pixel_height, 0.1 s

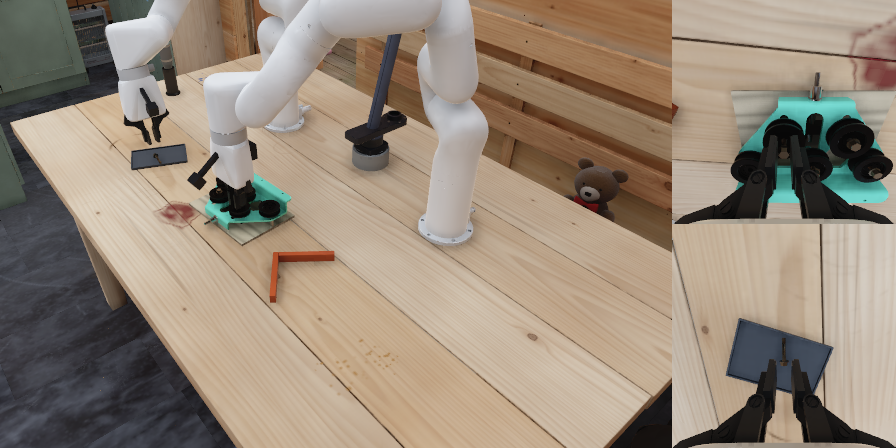R -491 729 1317, 13 97 -19, -84 0 -55, 16. L -224 731 1035, 0 100 0, -69 0 72, 13. Camera 810, 0 62 79, 100 0 0

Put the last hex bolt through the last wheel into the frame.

R150133081 L237196077500500500487
